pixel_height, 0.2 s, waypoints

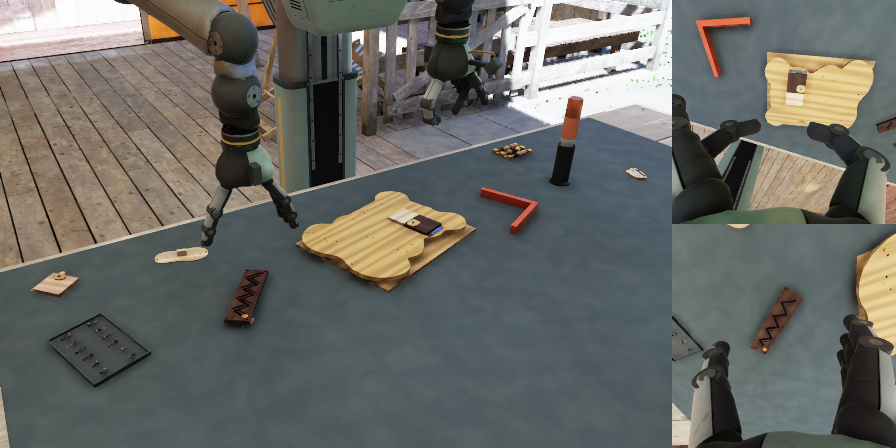R -150 513 891, 0 100 0, 86 0 51, 126, tips 0 -75 145, 23 74 147, 0 74 147, -23 74 147. L 207 395 1089, 2 100 4, -68 4 -73, 48, tips 0 34 129, 23 -102 129, 0 -32 131, -23 -102 129. Base. Camera 644, 0 50 87, 100 0 0

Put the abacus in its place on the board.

R250223133500500500500t500500500i500500500m500500500r500500500 L446117249500500501501t500500500i500500500m500500500r500500500 B500541499
